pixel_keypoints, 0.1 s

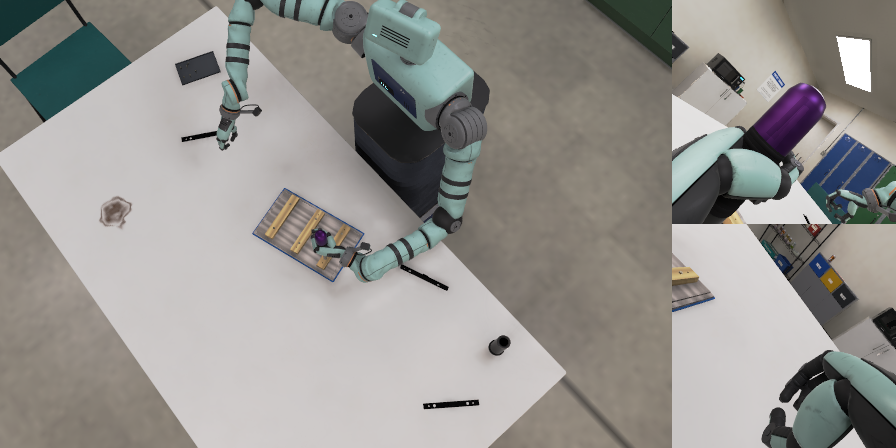R -345 -263 2013, 4 34 94, -58 77 -26, 3, tips 15 28 90, 15 51 92, 6 37 62. L -61 10 1839, -42 -88 23, 90 -37 22, 0, tips 31 -54 86, 16 -28 62, 5 -27 61. Base. Camera 1909, -5 -34 -94

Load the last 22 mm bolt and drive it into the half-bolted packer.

R386351500396375500392382500t500501500i500500500m500500500 L495558502482503502476506502t497490494i501490482m499490486 B500500500
